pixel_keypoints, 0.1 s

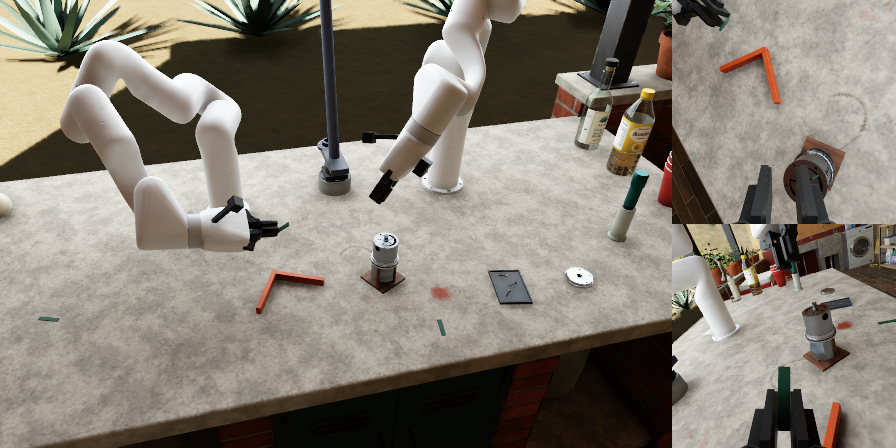R -158 11 1251, 94 -3 34, 23 79 -56, 9. L 104 -74 1232, -50 76 42, 41 -23 88, 17. Camera 930, 0 -80 -61

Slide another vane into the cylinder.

R402517485451499489454509494 L579392494547453488541454487
